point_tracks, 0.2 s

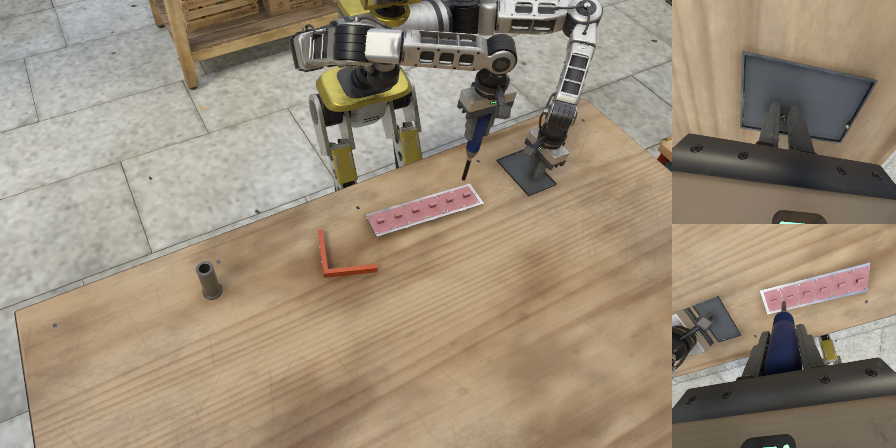R 323 -210 1224, 0 60 80, -94 28 -21, 32. L 553 -143 1485, -1 60 80, -41 -73 54, 12. Base. Camera 1876, 0 -60 -80
0: (488.4, 89.2, 1.128)
1: (486.1, 128.4, 1.229)
2: (466.1, 133.8, 1.218)
10: (548.3, 140.4, 1.389)
11: (530.5, 167.7, 1.494)
12: (537.6, 175.6, 1.476)
base: (0.000, 0.000, 0.000)

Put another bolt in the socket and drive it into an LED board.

0: (488.5, 88.8, 1.127)
1: (480.0, 129.7, 1.225)
2: (472.3, 131.8, 1.221)
10: (548.2, 140.8, 1.390)
11: (530.5, 168.0, 1.495)
12: (537.5, 175.9, 1.477)
